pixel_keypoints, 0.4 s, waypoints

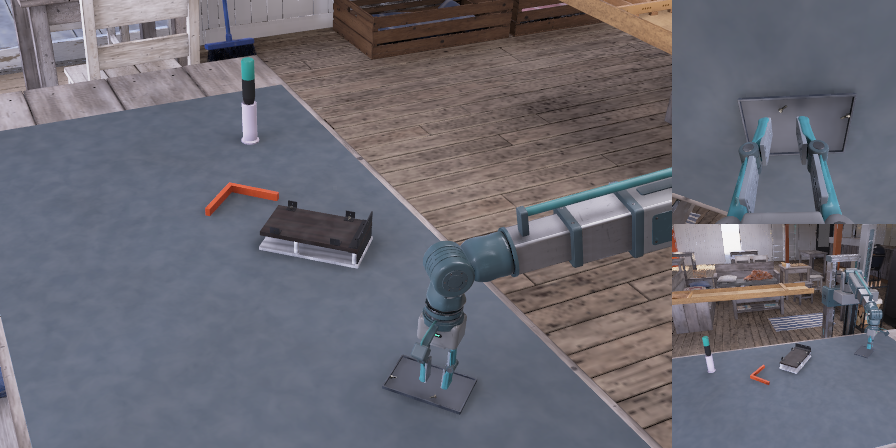R 176 265 1545, -3 85 53, -90 -25 36, 27. Base. Camera 1097, 2 -84 -54

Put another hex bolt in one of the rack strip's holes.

R605643500610729500588718499 B500500500
